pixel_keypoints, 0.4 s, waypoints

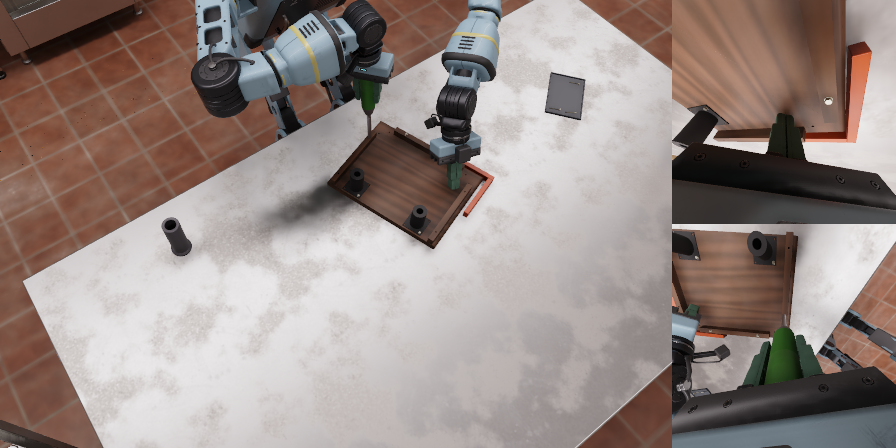R 74 -297 1320, 8 49 87, -94 -24 23, 33. L 287 -99 1392, 8 83 56, 93 -26 26, 0. Base. Camera 1961, 1 -48 -88

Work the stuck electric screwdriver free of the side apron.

R526250501540310500522306500 L618372501620436502610440500 B500500500
